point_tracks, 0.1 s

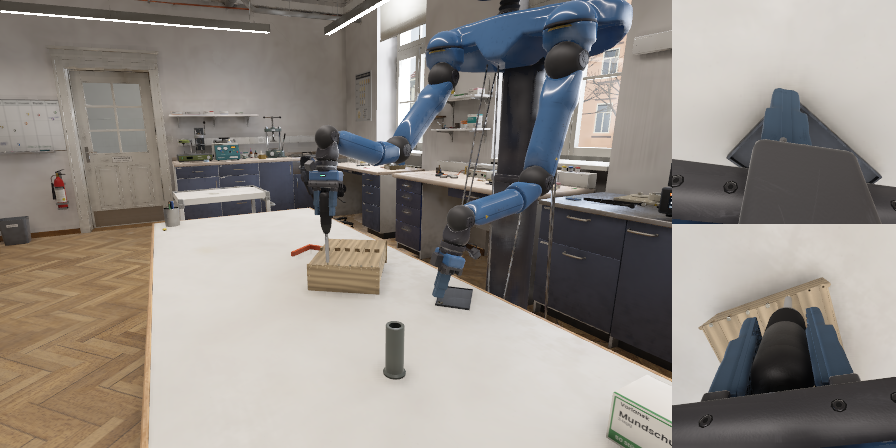R -34 -38 1203, -3 100 5, -94 -5 34, 36. L 295 199 1137, -23 96 18, -18 -22 96, 0. Base. Camera 501, -2 -97 -23
0: (325.2, 171.0, 1.197)
1: (332.6, 210.9, 1.194)
2: (315.4, 210.2, 1.213)
10: (449.3, 252.7, 1.115)
11: (436.1, 290.6, 1.146)
12: (439.0, 293.3, 1.127)
base: (0.000, 0.000, 0.000)

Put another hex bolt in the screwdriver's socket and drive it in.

0: (325.7, 171.1, 1.198)
1: (331.7, 210.9, 1.196)
2: (317.1, 210.3, 1.213)
10: (449.3, 252.6, 1.115)
11: (436.1, 290.5, 1.147)
12: (439.1, 293.2, 1.127)
